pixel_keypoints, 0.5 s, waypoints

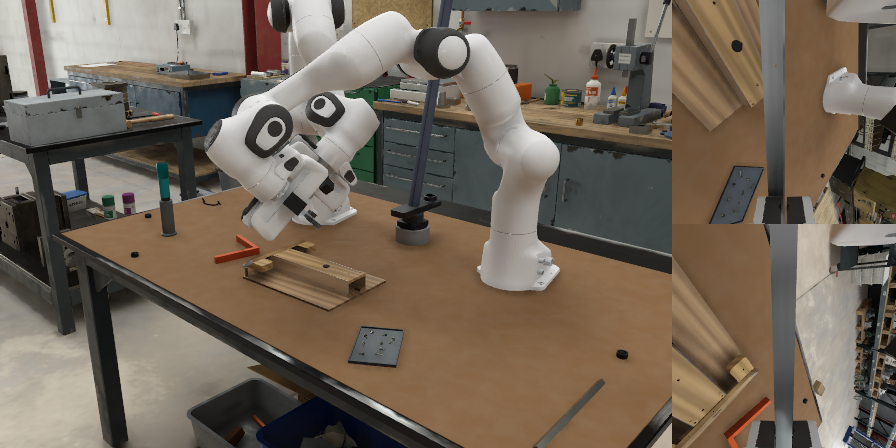R -99 -65 1591, -66 75 -2, -66 -58 -48, 10. L -59 -19 1457, 67 57 48, 65 -76 0, 3. Camera 686, -1 -95 -33

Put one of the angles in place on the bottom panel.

R491403500462463499455454501 L431435498475474498465492498
